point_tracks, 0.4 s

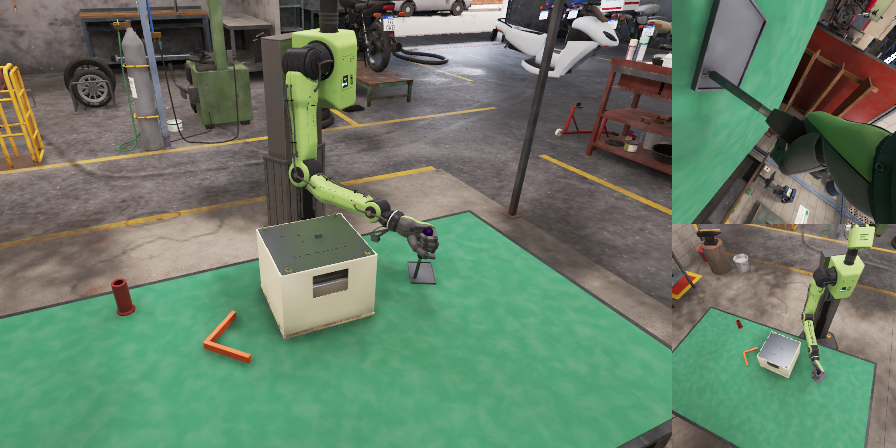R 269 87 1282, 25 61 -76, 95 -1 30, 0, tips 35 64 102, 20 38 67, 5 37 67, -9 34 61. Base. Camera 846, 1 -87 -49
0: (414.7, 227.8, 1.373)
1: (427.7, 254.1, 1.279)
2: (434.1, 253.9, 1.285)
3: (0.035, 0.064, 0.102)
4: (0.020, 0.038, 0.067)
5: (0.005, 0.037, 0.067)
6: (-0.009, 0.034, 0.061)
base: (0.000, 0.000, 0.000)

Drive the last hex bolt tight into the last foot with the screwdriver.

0: (413.4, 229.9, 1.367)
1: (426.2, 256.3, 1.272)
2: (432.6, 256.2, 1.279)
3: (0.034, 0.065, 0.102)
4: (0.021, 0.047, 0.057)
5: (0.005, 0.045, 0.062)
6: (-0.010, 0.044, 0.054)
